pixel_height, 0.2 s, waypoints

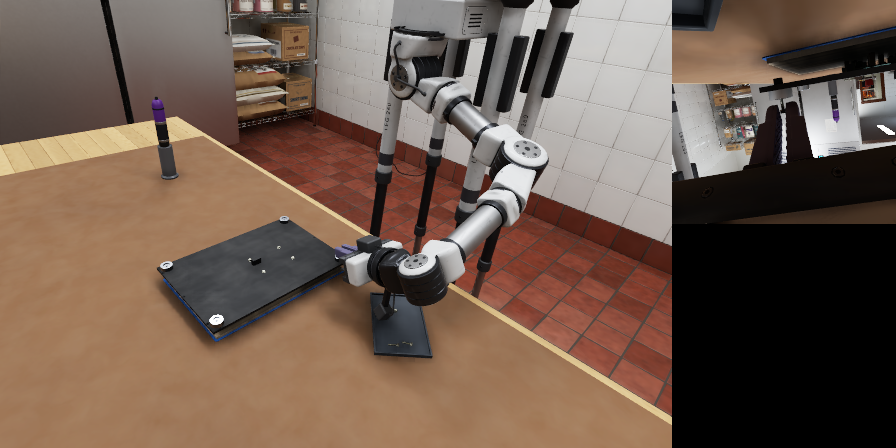R 42 474 662, -51 35 78, -83 5 -56, 6. Base. Camera 529, 3 52 85, 100 -6 0

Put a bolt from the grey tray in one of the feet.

R343252054500500500505 B500501500
